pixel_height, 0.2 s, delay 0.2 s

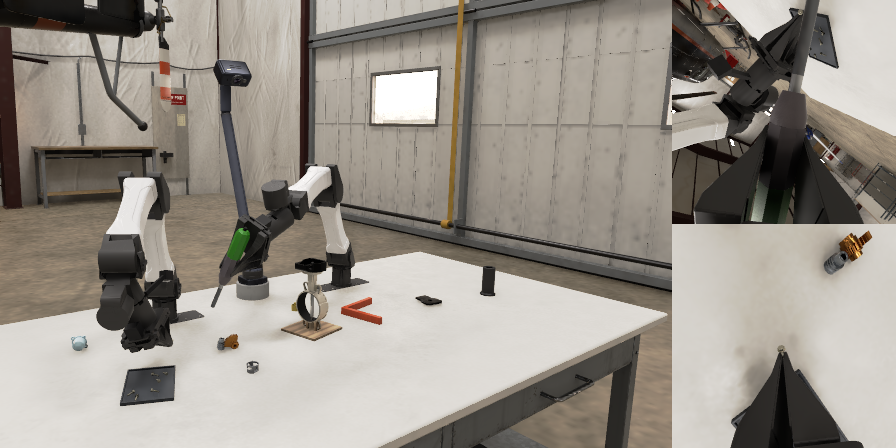R -355 461 1138, 31 91 29, 95 -28 -13, 1. L -237 315 1212, -55 35 -76, 80 48 -36, 30. Camera 511, 0 17 99, 100 -2 0

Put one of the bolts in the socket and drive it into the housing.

R175333054517527497499 L228267196500500500490
